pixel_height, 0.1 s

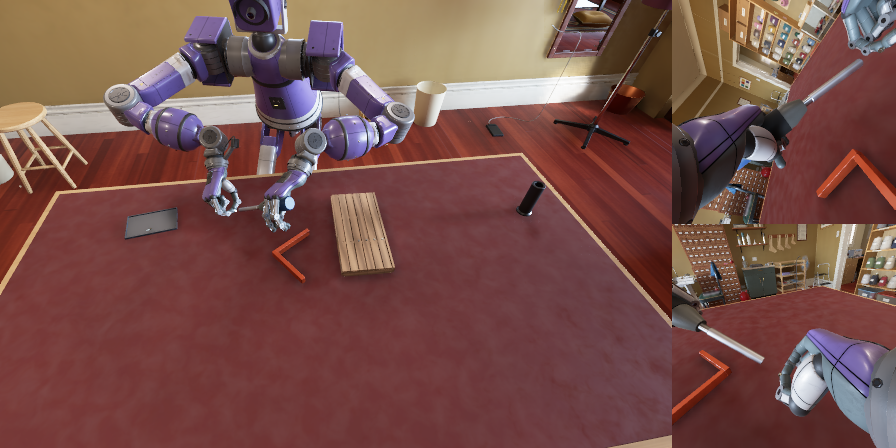R -285 717 712, 53 79 -29, -48 0 -87, 0, tips 18 41 105, 19 54 106, 7 45 62, -11 43 56. L -124 646 599, 12 82 -56, 76 29 58, 0, tips 19 -68 114, 22 -74 125, 5 -42 121, -13 -61 121. Base. Camera 789, 1 73 68, 100 -2 0

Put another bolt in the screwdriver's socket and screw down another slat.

R235212080493497493500t500504498i501496498m500500501r500500500 L283224144500500500500t503480485i499510498m500506497 B500500500
